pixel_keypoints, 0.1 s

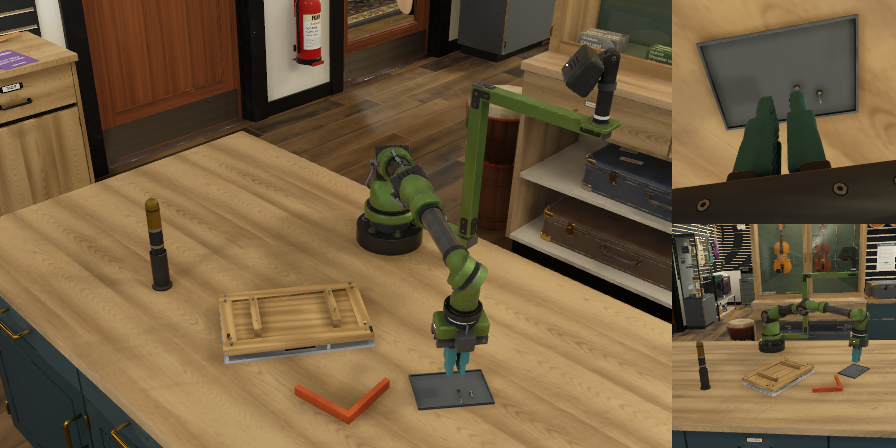R 225 269 1501, -2 82 57, 99 -6 12, 12. Camera 1051, 0 -87 -50

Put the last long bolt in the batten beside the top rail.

R628646500614721496631720495
